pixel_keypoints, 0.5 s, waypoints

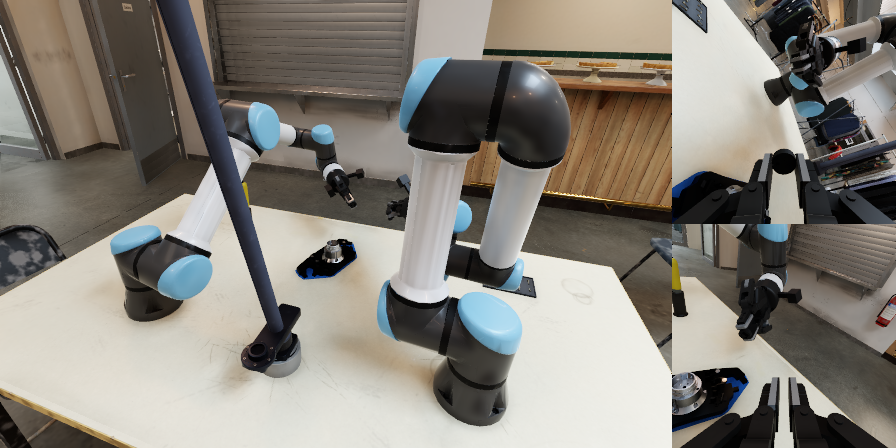R 176 -55 1059, -33 -13 94, 87 -42 25, 8. L 48 -79 1194, 32 61 -73, -38 -62 -69, 21. Camera 682, 1 -88 -48

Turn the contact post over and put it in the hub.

R617458468588476470598473475 L498426477508465508509469499
